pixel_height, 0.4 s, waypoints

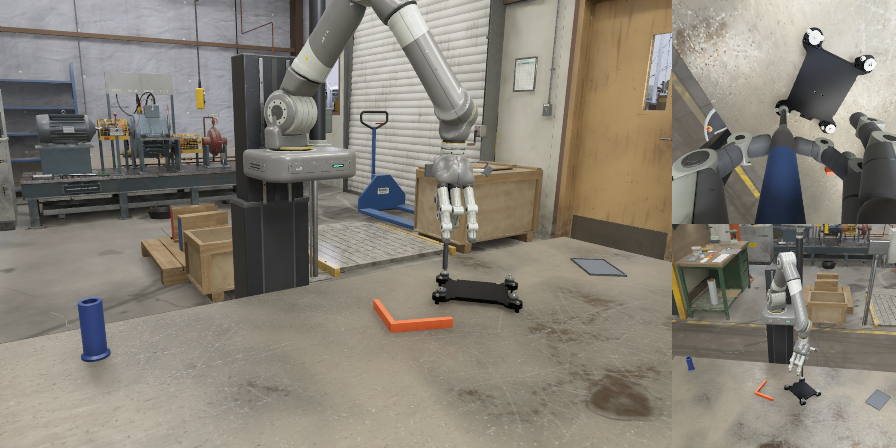R 277 271 1181, -2 100 0, 7 0 -100, 23, tips 0 -26 157, 30 94 176, 0 20 160, -30 94 176. Base. Camera 426, 0 22 98, 100 0 0

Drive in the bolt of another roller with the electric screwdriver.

R446225155500500500485t500515492m500475485r500500500 B500500500
